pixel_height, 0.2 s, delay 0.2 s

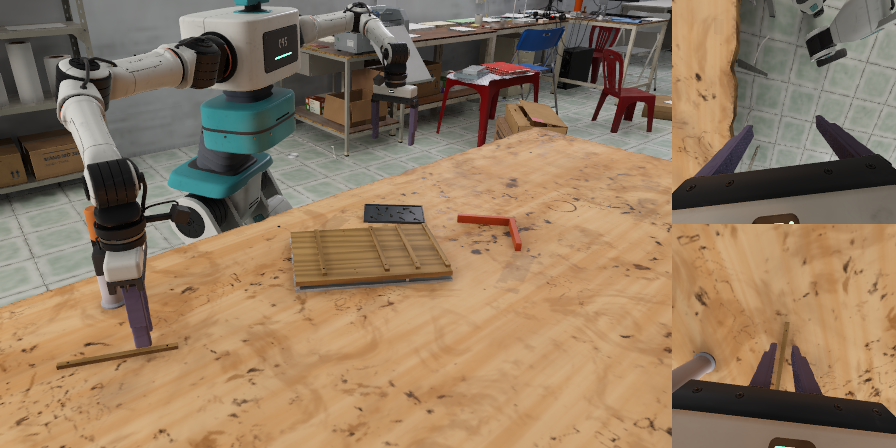R -310 538 675, 0 100 0, 27 0 -96, 27. L 179 518 1612, 1 100 0, -84 0 55, 116. Base. Camera 580, 0 45 89, 100 0 0

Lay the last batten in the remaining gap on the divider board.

R145342020 B500500500
